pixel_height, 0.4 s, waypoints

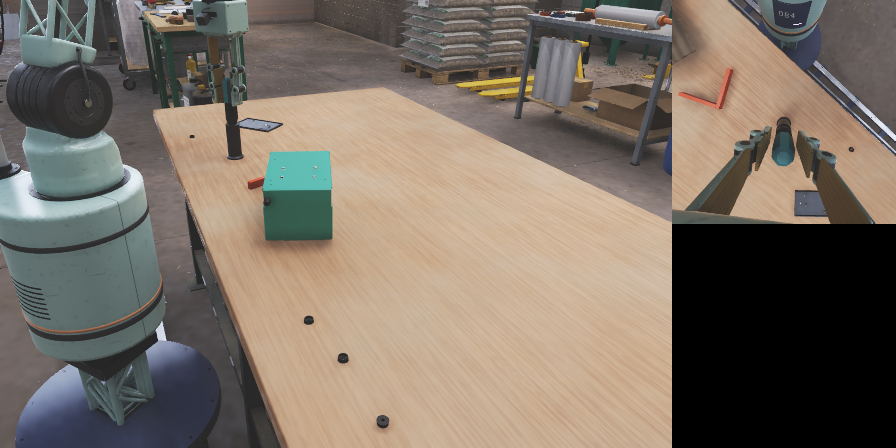R -295 355 1445, 0 100 0, -83 0 55, 51. Base. Camera 538, 0 46 89, 100 0 0

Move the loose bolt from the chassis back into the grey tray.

R227092189500500500499 B500500500
